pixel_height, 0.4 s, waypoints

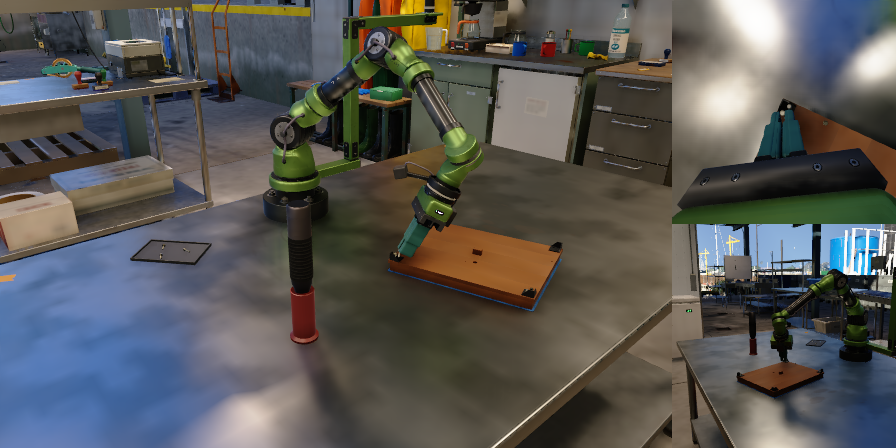R 136 481 963, -46 89 -2, -3 0 100, 6. Camera 534, -1 40 91, 100 2 0

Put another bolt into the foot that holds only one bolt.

R404250046500500500494
